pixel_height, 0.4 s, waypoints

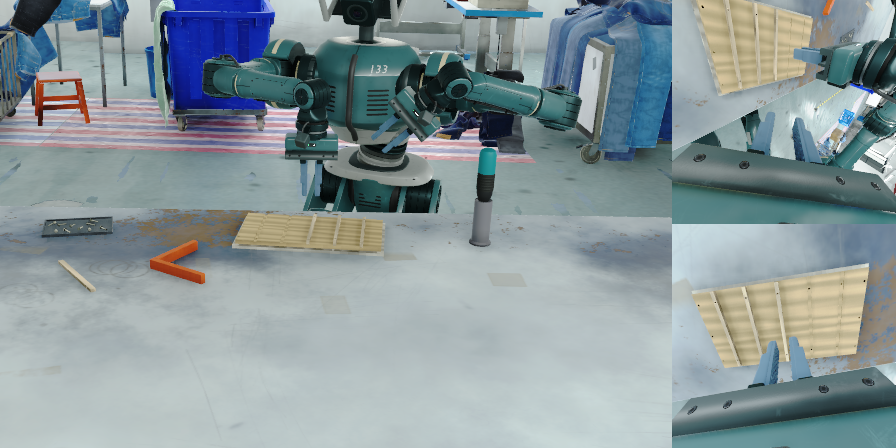R -36 595 1793, 1 100 0, -100 1 -2, 16. L 116 496 1847, -68 70 21, -67 -71 21, 26. Base. Camera 705, 1 35 94, 100 -3 0

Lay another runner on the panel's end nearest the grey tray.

R310189110500500500500 L381140209 B516439531
